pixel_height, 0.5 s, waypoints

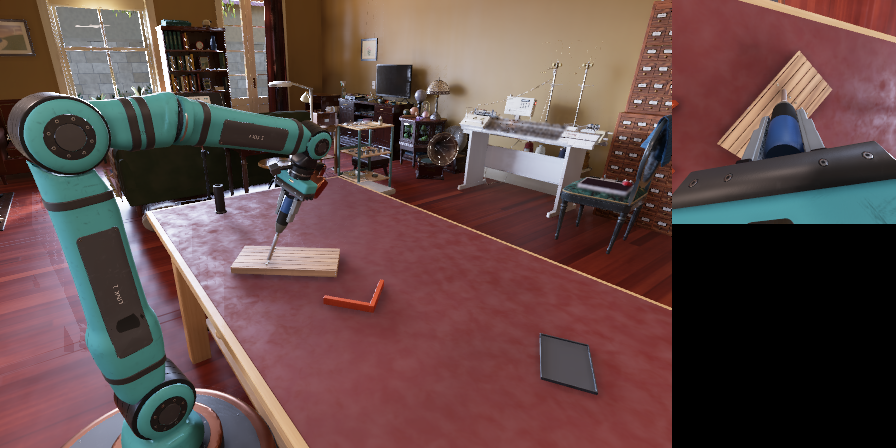R -146 398 1034, -36 93 3, -74 -31 60, 35. Base. Camera 578, 0 38 92, 100 0 0

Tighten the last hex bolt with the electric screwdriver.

R264208198497500461490 B500500500
